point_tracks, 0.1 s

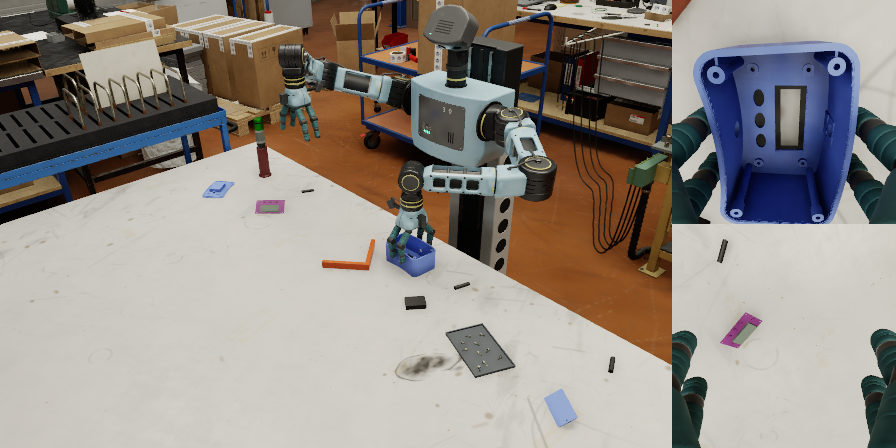R -110 -284 1754, 6 86 51, 60 37 -70, 112, tips 19 -66 131, 19 66 131, -19 66 131, -19 -66 131. L 206 69 1598, 6 86 51, 80 -35 49, 80, tips 19 48 131, 19 -49 131, -19 -49 131, -19 48 131. Base. Camera 929, -6 -86 -51
0: (294.7, 89.8, 1.693)
1: (286.7, 123.2, 1.800)
2: (311.2, 134.5, 1.707)
3: (0.019, -0.066, 0.131)
4: (0.019, 0.066, 0.131)
5: (-0.019, 0.066, 0.131)
6: (-0.019, -0.066, 0.131)
10: (410.5, 210.3, 1.537)
11: (423.4, 241.7, 1.622)
12: (396.5, 255.2, 1.573)
13: (0.019, 0.048, 0.131)
14: (0.019, -0.049, 0.131)
15: (-0.019, -0.049, 0.131)
16: (-0.019, 0.048, 0.131)
base: (0.000, 0.000, 0.000)

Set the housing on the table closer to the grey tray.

0: (294.7, 89.8, 1.693)
1: (286.7, 123.2, 1.800)
2: (311.2, 134.4, 1.708)
10: (410.5, 210.3, 1.536)
11: (426.6, 240.0, 1.629)
12: (392.9, 257.0, 1.566)
13: (0.019, 0.061, 0.131)
14: (0.019, -0.062, 0.131)
15: (-0.019, -0.062, 0.131)
16: (-0.019, 0.062, 0.131)
